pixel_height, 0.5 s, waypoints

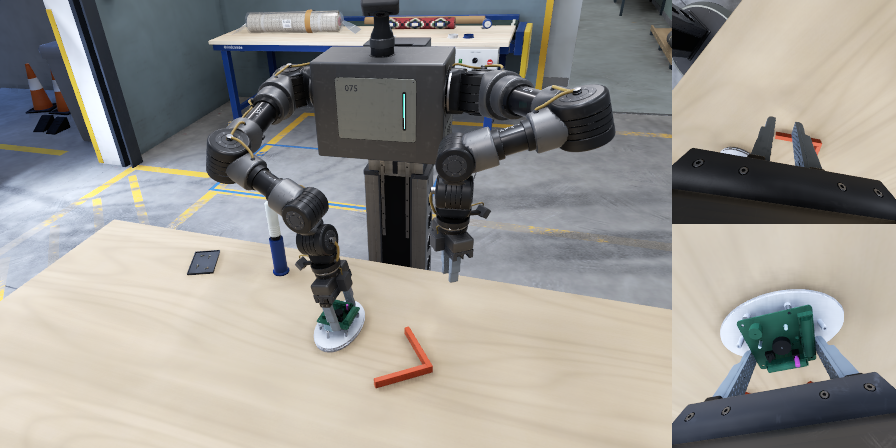R -44 819 924, 21 97 -10, 42 1 91, 81. L 206 712 922, 0 100 0, 25 0 -97, 24. Base. Camera 865, -4 52 85, 100 7 0

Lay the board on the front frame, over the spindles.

R342315039500500500490 B500500500
